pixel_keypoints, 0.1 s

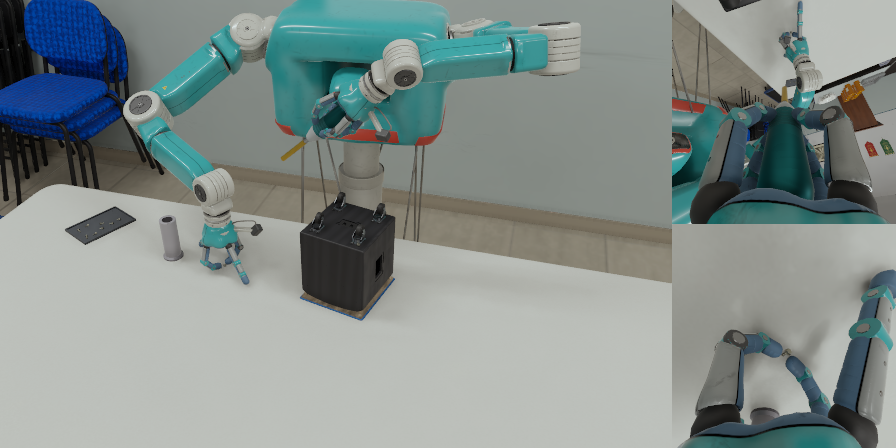R -264 99 1560, 1 84 55, -76 36 -54, 10, tips 0 -12 111, 96 0 109, 0 12 111, -96 0 108. L -22 -198 1341, -67 44 59, -7 76 -65, 26, tips 0 20 122, 20 0 122, 0 -20 122, -21 0 122. Base. Camera 1693, -1 -84 -55

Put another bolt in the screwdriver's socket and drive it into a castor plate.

R382498500392559499384565502t500504501i501500499m500496501r499500499 L530303500487360503489344496t500470479i459506463m500538471r541506466 B500500500
